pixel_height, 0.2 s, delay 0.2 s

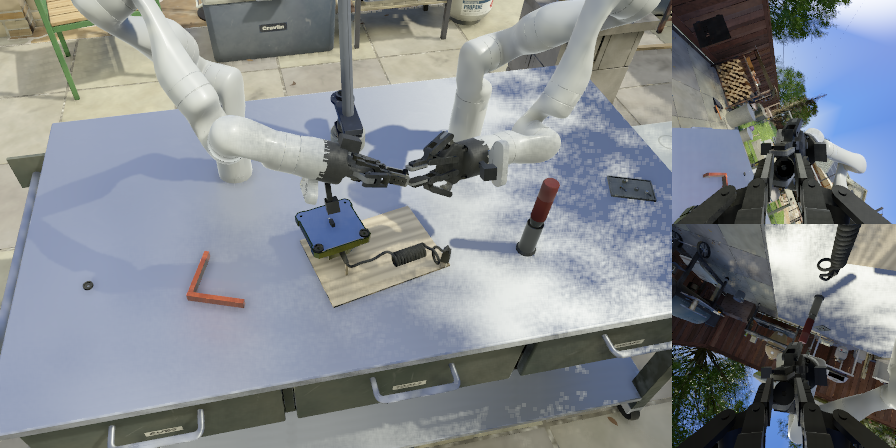R 109 721 775, 95 32 5, -18 38 91, 22. L 157 723 785, -86 -14 -49, -7 -92 38, 22. Camera 1064, 0 74 67, 100 0 0

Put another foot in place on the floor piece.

R393175342500500500511 L418172341500500500494
